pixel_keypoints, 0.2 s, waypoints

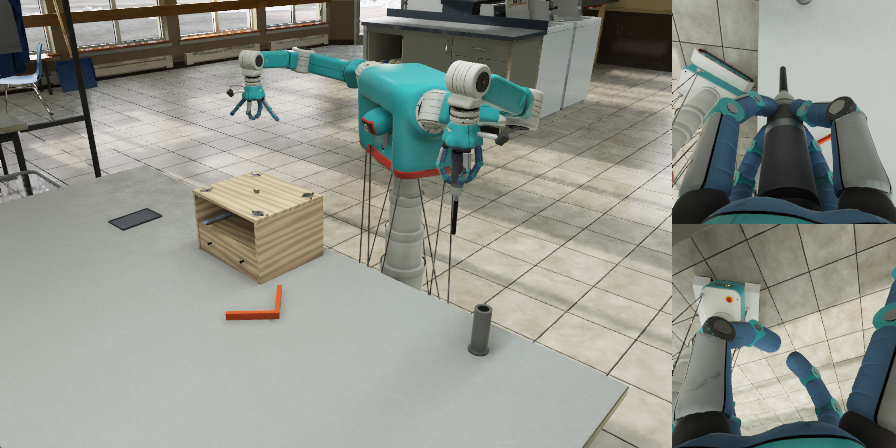R -301 -392 2155, 1 90 43, 34 -41 85, 12, tips 0 -13 111, 96 0 108, 0 13 111, -90 0 114. L 267 -100 1261, 0 90 43, 13 43 -89, 21, tips 0 15 121, 17 0 122, 0 -19 122, -18 0 122. Base. Camera 1588, 0 -90 -43

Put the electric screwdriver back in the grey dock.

R419293505420342507423341503t500500500i500500500m500500500r497500497 L617350496613433502611427491t499477484i464502472m497532478r537502470 B503497544
